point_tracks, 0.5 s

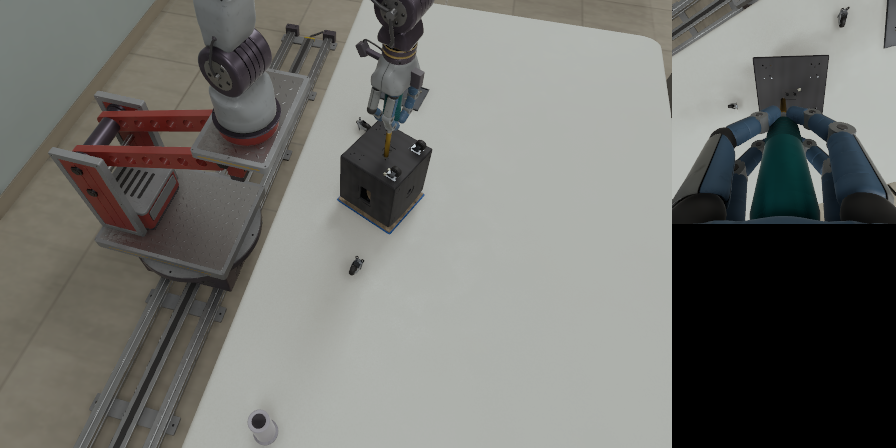R 110 -214 970, 1 54 84, 63 -66 41, 5, tips 20 -11 145, 18 11 145, -18 10 145, -18 -11 145. Base. Camera 1001, 0 -54 -84
0: (396.1, 66.8, 0.869)
1: (386.6, 119.0, 0.965)
2: (394.1, 111.8, 0.976)
3: (0.020, -0.011, 0.145)
4: (0.018, 0.011, 0.145)
5: (-0.018, 0.010, 0.145)
6: (-0.018, -0.011, 0.145)
base: (0.000, 0.000, 0.000)

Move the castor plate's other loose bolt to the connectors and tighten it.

0: (396.0, 67.8, 0.871)
1: (387.4, 119.1, 0.968)
2: (393.2, 113.4, 0.976)
3: (0.018, -0.002, 0.141)
4: (0.018, -0.003, 0.138)
5: (-0.018, -0.003, 0.139)
6: (-0.018, 0.002, 0.139)
